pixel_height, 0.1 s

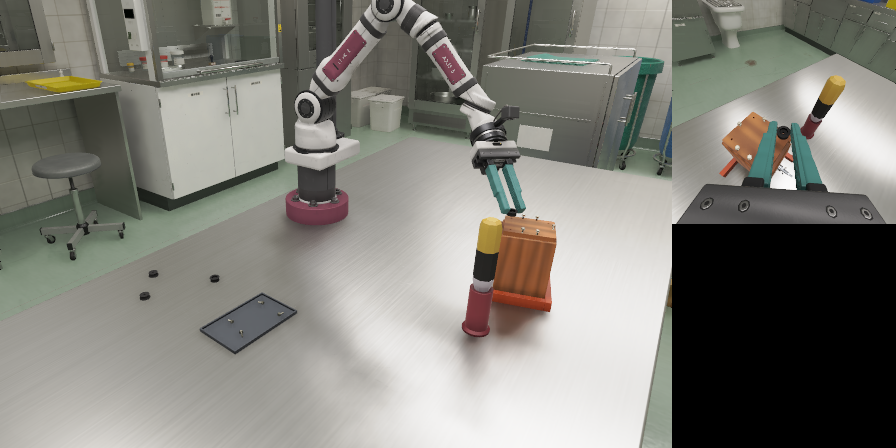R 320 343 799, 11 57 -81, -99 -3 -16, 19. Camera 530, 0 43 90, 100 0 0

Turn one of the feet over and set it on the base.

R511212177497500500481
